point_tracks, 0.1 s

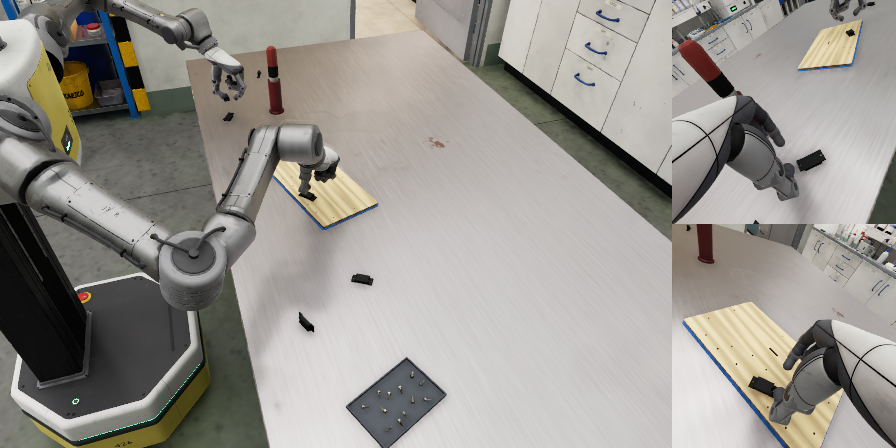R -57 -98 1203, -17 65 74, 56 -56 61, 15, tips 16 28 122, 18 73 123, 7 47 80, -11 43 71. L -329 -388 1522, -4 86 51, -97 -15 17, 15, tips 16 -29 122, 17 -73 124, 7 -47 80, -11 -44 71. Base. Camera 794, 0 -74 -67
0: (319.0, 145.3, 1.114)
1: (307.4, 186.6, 1.193)
2: (315.9, 179.2, 1.214)
3: (0.016, 0.028, 0.122)
4: (0.018, 0.073, 0.123)
5: (0.007, 0.047, 0.080)
6: (-0.011, 0.043, 0.071)
10: (225.4, 56.9, 1.461)
11: (222.9, 96.5, 1.525)
12: (233.6, 97.6, 1.519)
13: (0.016, -0.029, 0.122)
14: (0.017, -0.073, 0.124)
15: (0.007, -0.047, 0.080)
16: (-0.011, -0.044, 0.071)
base: (0.000, 0.000, 0.000)

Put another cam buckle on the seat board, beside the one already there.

0: (319.2, 145.0, 1.109)
1: (307.7, 186.4, 1.188)
2: (316.4, 179.1, 1.209)
3: (0.016, 0.029, 0.122)
4: (0.017, 0.072, 0.123)
6: (-0.010, 0.044, 0.071)
10: (225.4, 56.9, 1.461)
11: (222.8, 96.5, 1.525)
12: (233.6, 97.7, 1.519)
13: (0.015, -0.028, 0.123)
15: (0.007, -0.047, 0.081)
